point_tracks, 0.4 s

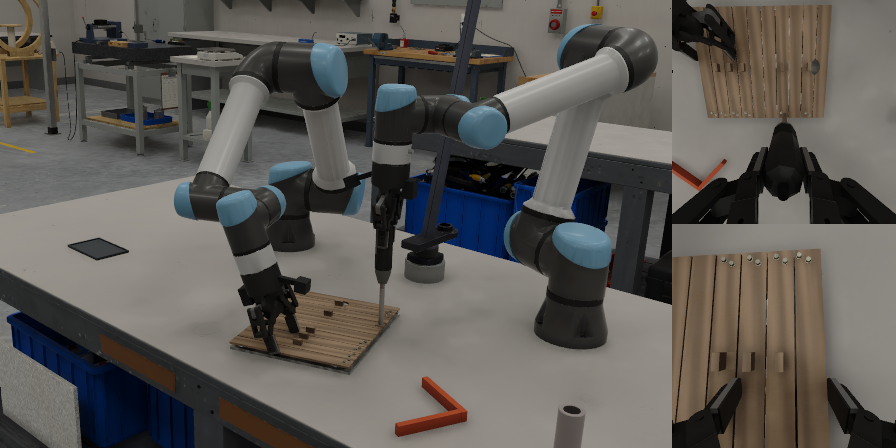R -103 223 1549, 31 93 21, -38 32 -87, 85. L 102 20 1589, -5 96 29, 38 -25 89, 35. Camera 698, 3 -96 -29
0: (262.4, 280.5, 1.525)
1: (294.0, 324.6, 1.595)
2: (270.4, 348.5, 1.504)
10: (389.4, 175.0, 1.555)
11: (389.8, 229.5, 1.614)
12: (381.0, 236.5, 1.565)

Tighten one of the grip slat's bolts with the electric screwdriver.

0: (262.5, 280.7, 1.525)
1: (294.0, 324.8, 1.595)
2: (270.5, 348.6, 1.504)
10: (390.8, 164.7, 1.561)
11: (390.6, 219.9, 1.615)
12: (383.4, 225.4, 1.576)
